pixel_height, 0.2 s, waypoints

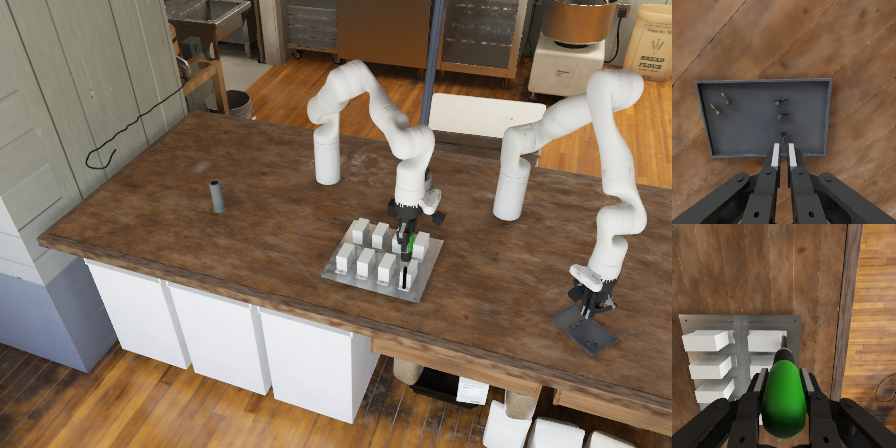R 164 996 1168, 1 100 0, -38 0 -92, 34. L 648 1146 1041, 0 100 0, -47 0 88, 7. Camera 1190, -2 62 78, 100 3 0

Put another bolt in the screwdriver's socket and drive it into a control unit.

R406241189500500499490 L588308046500500500501
